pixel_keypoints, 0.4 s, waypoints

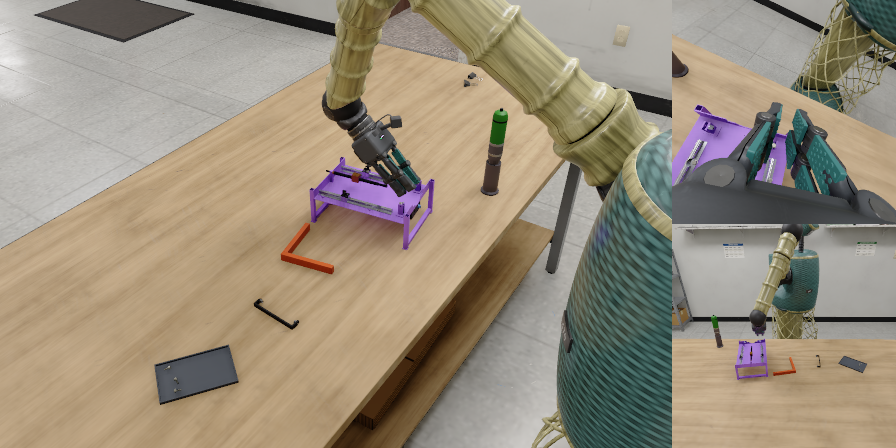R 157 -93 1398, 63 75 18, -45 55 -70, 17. Base. Camera 946, -3 -79 -61

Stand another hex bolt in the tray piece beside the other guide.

R521368472555428479551439475 B500500500
